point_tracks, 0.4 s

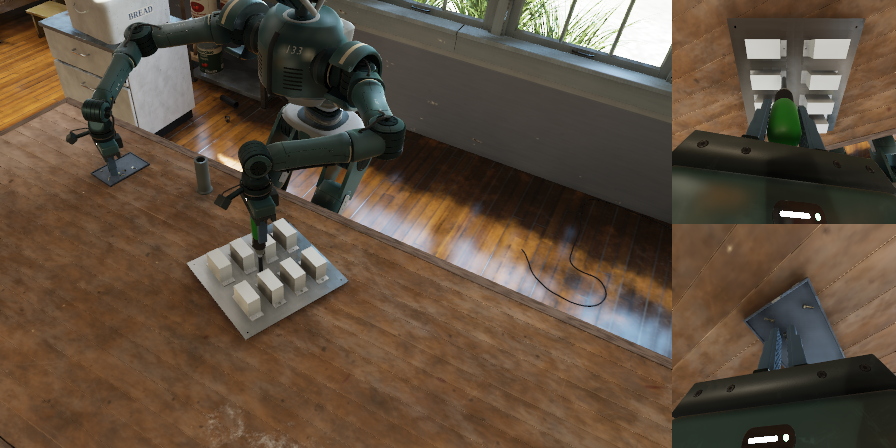R -681 -165 1685, -6 72 69, -55 -59 58, 10. L -178 18 1282, -5 73 68, -42 -64 65, 35. Base. Camera 1091, 5 -73 -68
0: (102.8, 136.2, 1.602)
1: (113.6, 171.6, 1.676)
2: (110.4, 166.3, 1.694)
10: (256.0, 191.0, 1.200)
11: (254.4, 223.2, 1.299)
12: (262.2, 238.4, 1.264)
base: (0.000, 0.000, 0.000)

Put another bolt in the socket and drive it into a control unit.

0: (102.8, 138.1, 1.607)
1: (113.4, 173.3, 1.680)
2: (110.3, 168.0, 1.698)
10: (256.2, 192.8, 1.203)
11: (257.0, 229.5, 1.292)
12: (259.9, 235.1, 1.279)
